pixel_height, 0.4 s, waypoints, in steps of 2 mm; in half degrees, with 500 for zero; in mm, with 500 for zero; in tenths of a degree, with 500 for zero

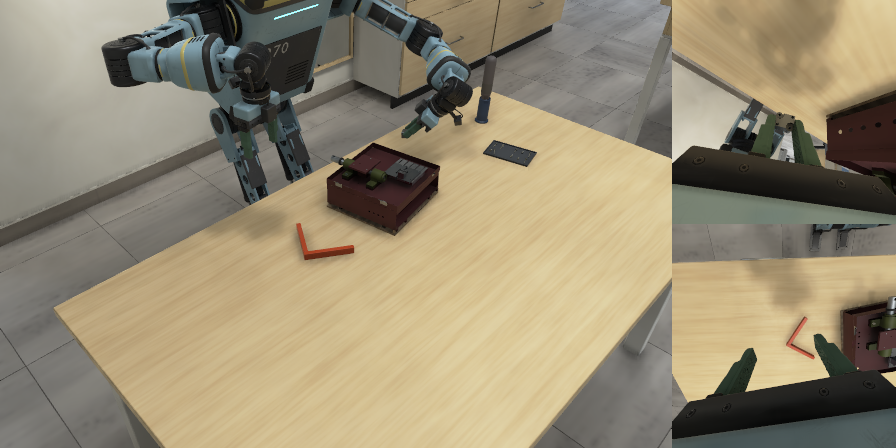R -182 720 1216, 0 100 0, 57 0 82, 80. L 226 914 1624, -59 77 25, -27 11 -96, 24. Base. Camera 1768, 0 62 78, 100 0 0

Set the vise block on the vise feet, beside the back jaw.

R260144524 L406130447469508456476 B500500500
